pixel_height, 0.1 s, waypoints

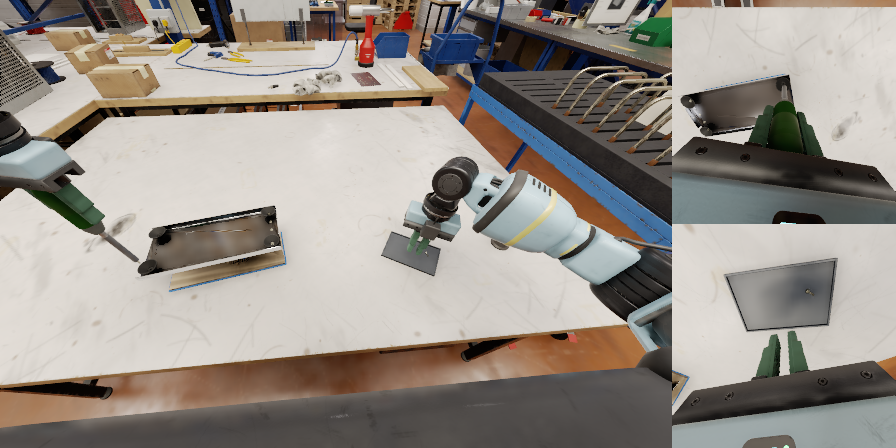R 203 477 329, -14 98 -11, 93 9 -35, 12. L -419 270 254, 0 100 0, -99 0 14, 30. Base. Camera 542, 0 76 65, 100 0 0

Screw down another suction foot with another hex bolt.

R430246061515429492500 L081213273500501500471 B500500500
